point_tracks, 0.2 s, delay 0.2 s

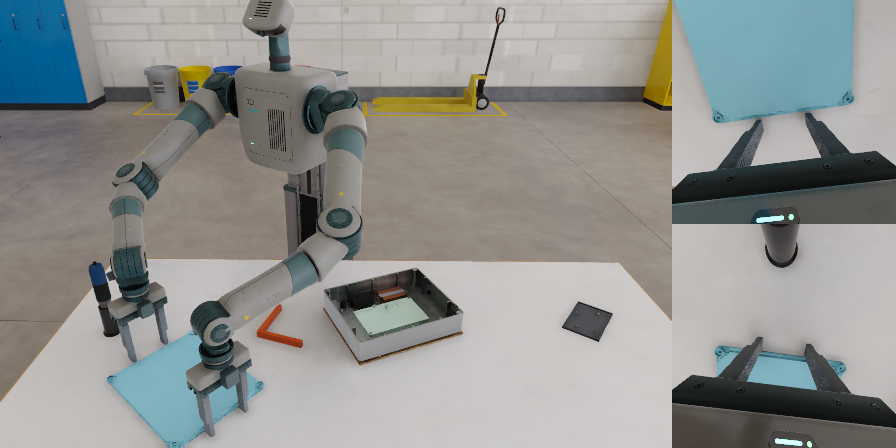R -488 321 1307, 1 89 46, 68 -34 65, 78. L -239 424 1102, 1 89 46, 68 -34 65, 78. Base. Camera 896, -1 -89 -46
0: (139.0, 309.0, 1.252)
1: (129.7, 356.1, 1.275)
2: (164.3, 337.2, 1.339)
10: (219.8, 375.2, 1.047)
11: (243.7, 403.3, 1.134)
12: (207.0, 429.8, 1.070)
base: (0.000, 0.000, 0.000)

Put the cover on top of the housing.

0: (139.3, 310.1, 1.254)
1: (130.0, 357.1, 1.276)
2: (164.6, 338.3, 1.340)
10: (220.1, 376.4, 1.049)
11: (244.0, 404.4, 1.136)
12: (207.3, 430.9, 1.072)
